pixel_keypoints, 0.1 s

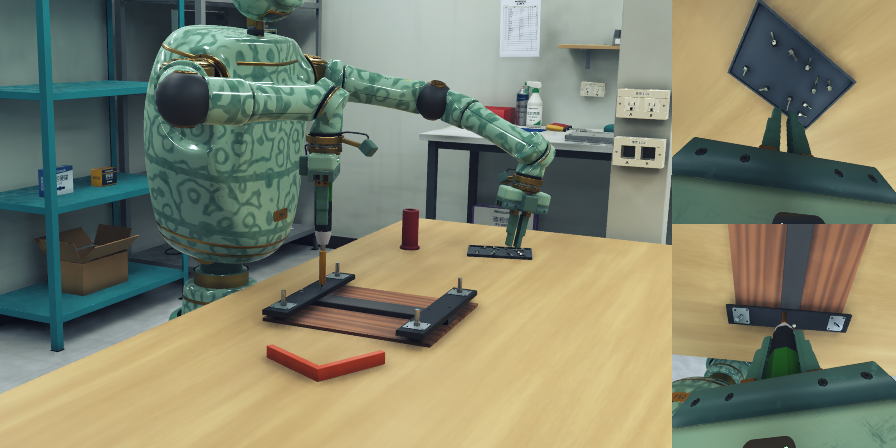R -23 -13 1758, -2 98 20, -11 20 -97, 30. L 406 40 2173, -19 97 15, 96 15 24, 10. Base. Camera 502, 2 -98 -20

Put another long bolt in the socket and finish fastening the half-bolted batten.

R488393500488487492486490508 L687448500682526500668523500
